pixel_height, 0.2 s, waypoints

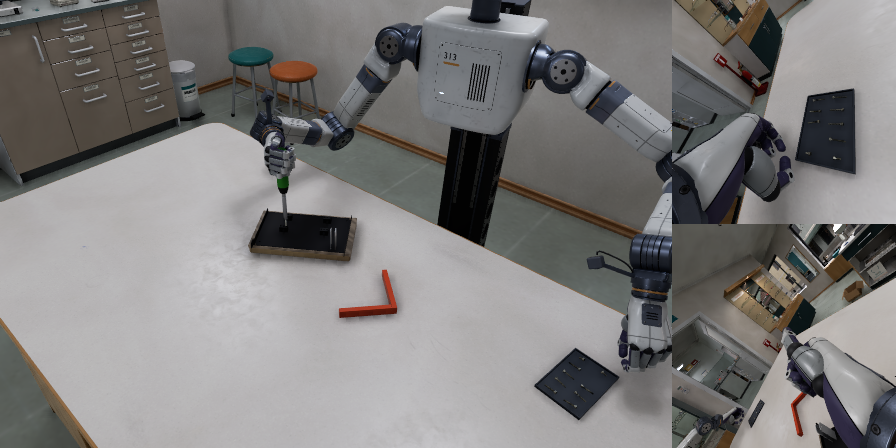R -80 590 1074, 84 2 -54, -54 -2 -84, 0, tips 54 100 78, 22 36 69, 6 34 72, -11 38 76, -29 47 79. L 564 810 653, 0 100 0, 22 0 97, 1, tips 18 -35 106, 18 -59 108, 6 -44 74, -10 -40 66, -21 -39 60. Base. Camera 856, 0 59 81, 100 0 0

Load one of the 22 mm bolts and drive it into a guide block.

R301157268500500500500t500500500i500501498m500502496r500501497l500501499 L623361046500500500499t500500500i500500500m500500500r500500500l500500500 B500500500
